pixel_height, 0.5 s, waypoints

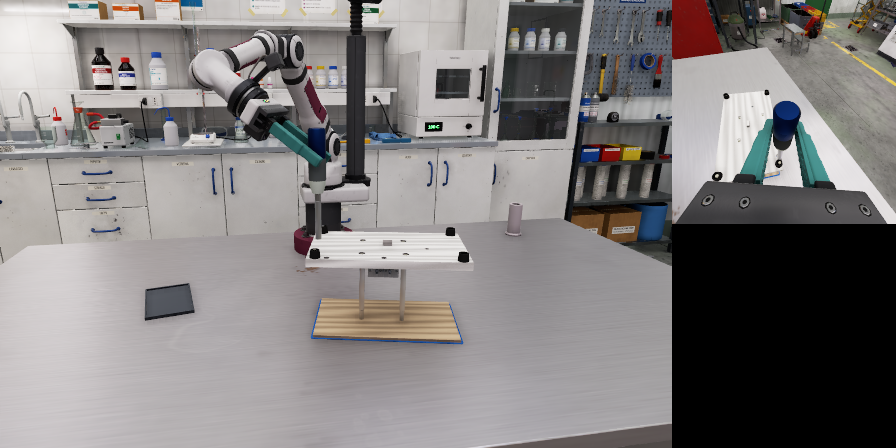R -29 114 780, 77 57 -28, -33 0 -94, 30. Camera 449, 0 28 96, 100 1 0

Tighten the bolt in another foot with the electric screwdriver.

R314163324500501500470
